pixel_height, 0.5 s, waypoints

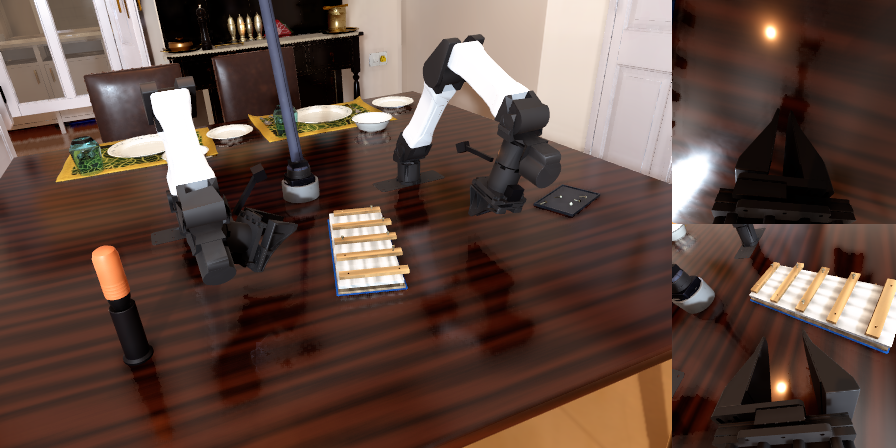R -133 444 873, 64 50 58, 66 2 -75, 45. L 274 496 976, -23 97 12, 91 17 37, 13. Camera 542, -3 46 89, 100 7 0

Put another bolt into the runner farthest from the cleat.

R285222099 L546199042495557483500
